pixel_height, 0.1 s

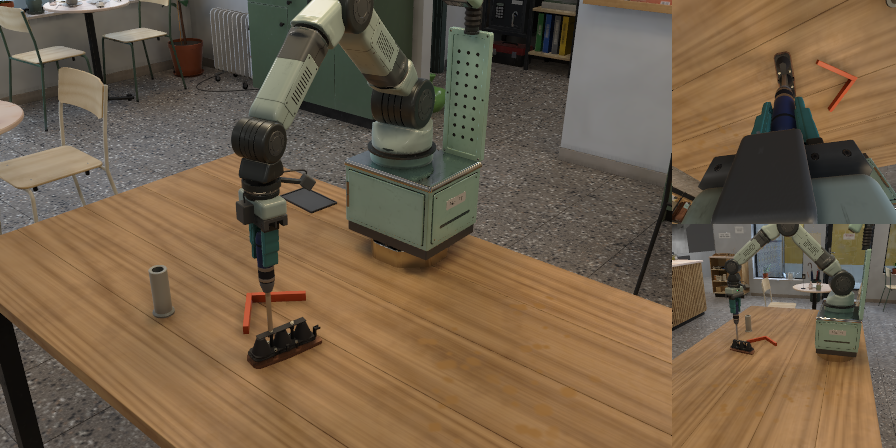R -141 653 1183, -1 100 -2, -57 1 82, 31. Camera 883, -1 45 89, 100 1 0

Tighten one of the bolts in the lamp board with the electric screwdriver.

R264253232501500500469
